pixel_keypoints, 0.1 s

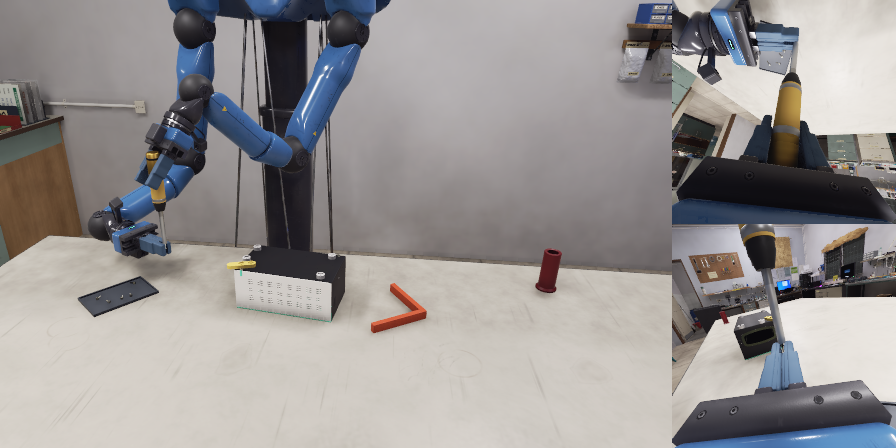R -401 56 1150, 84 23 -48, -53 33 -78, 4. L -405 -94 1066, -43 89 -13, 75 27 -61, 34. Base. Camera 609, 1 -92 -39

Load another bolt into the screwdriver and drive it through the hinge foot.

R295516500333531502323538498 L339358497318433500307427495 B500500500
